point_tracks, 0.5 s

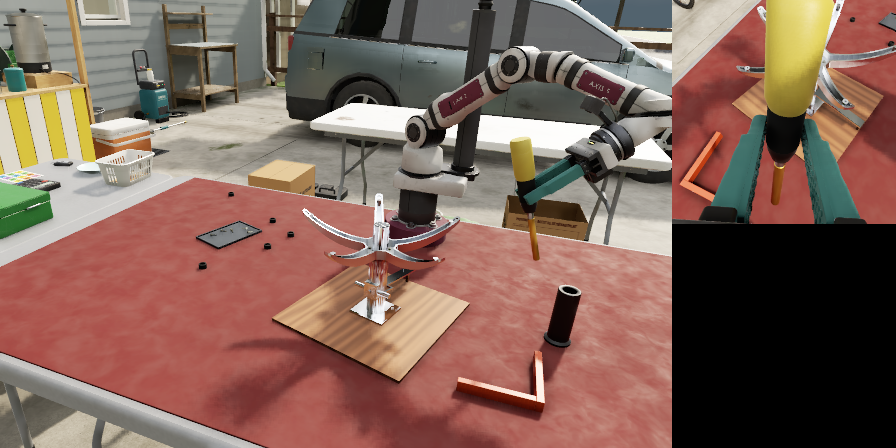R 331 -52 827, -83 53 17, -2 -32 95, 29. Camera 557, 3 -92 -40
0: (591.1, 154.4, 0.807)
1: (532.8, 197.0, 0.804)
2: (521.5, 189.4, 0.851)

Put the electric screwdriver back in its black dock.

0: (623.9, 170.6, 0.846)
1: (584.7, 205.5, 0.802)
2: (573.9, 201.8, 0.817)
